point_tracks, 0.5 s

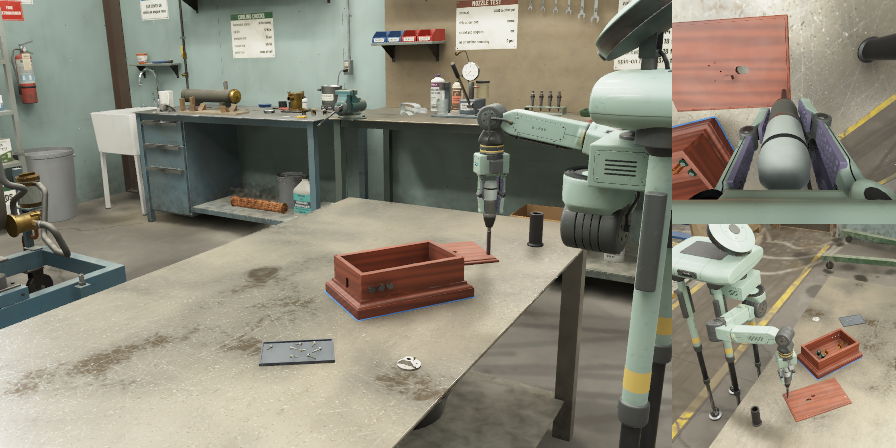R 428 -50 1786, 3 96 27, 99 -7 12, 35. Base. Camera 1359, -3 -96 -27
0: (490.3, 162.3, 1.754)
1: (479.3, 205.6, 1.782)
2: (498.5, 204.3, 1.789)
base: (0.000, 0.000, 0.000)

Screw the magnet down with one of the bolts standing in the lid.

0: (490.5, 157.6, 1.750)
1: (485.6, 200.6, 1.781)
2: (492.5, 200.2, 1.784)
